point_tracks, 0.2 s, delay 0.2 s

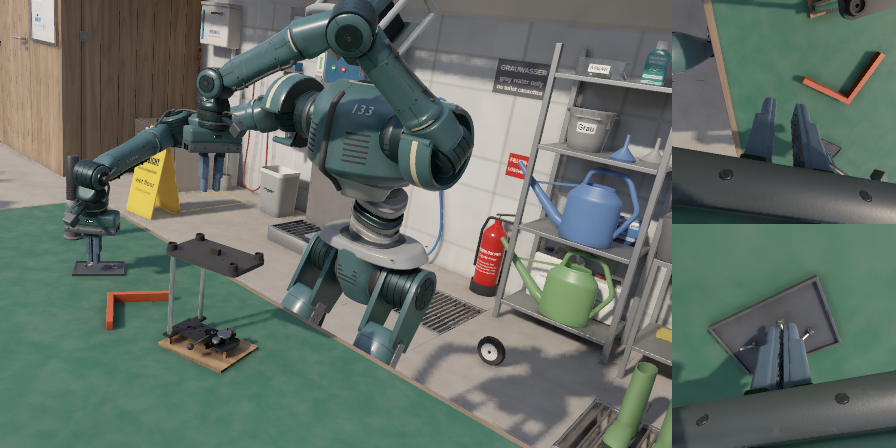R -575 80 1348, -14 91 39, -99 -10 -12, 2. L -263 -81 1186, -13 95 29, -84 6 -54, 16. Base. Camera 1348, 13 -95 -30
0: (91.6, 210.4, 1.301)
1: (97.8, 257.3, 1.350)
2: (87.9, 256.5, 1.347)
10: (212.7, 127.0, 1.151)
11: (200.8, 184.5, 1.176)
12: (217.2, 184.1, 1.196)
base: (0.000, 0.000, 0.000)

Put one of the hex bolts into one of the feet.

0: (118.2, 188.5, 1.311)
1: (120.8, 240.7, 1.315)
2: (109.1, 240.1, 1.309)
10: (212.8, 126.8, 1.151)
11: (200.9, 184.3, 1.176)
12: (217.3, 184.0, 1.196)
